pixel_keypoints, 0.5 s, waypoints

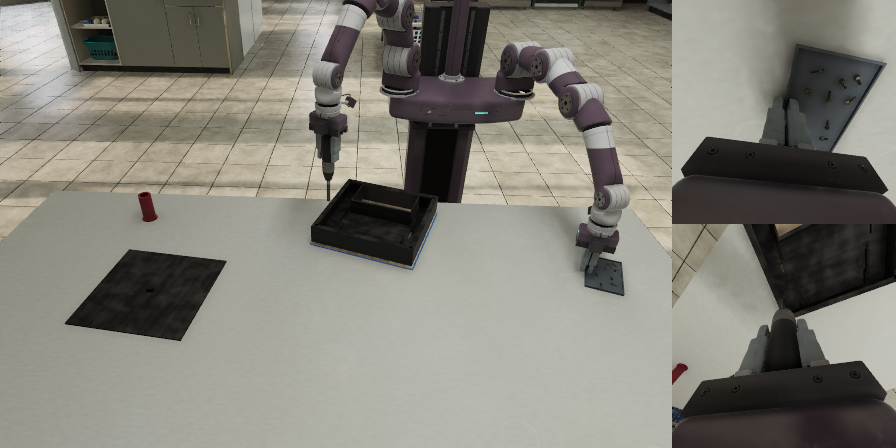R -21 -193 1359, 0 82 57, 84 31 -45, 35. L 700 118 1355, 0 83 56, 92 22 -33, 8. Base. Camera 877, 0 -83 -56

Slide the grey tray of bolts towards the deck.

R491334499485392498499399501 L760509500751563501743561499 B500500500
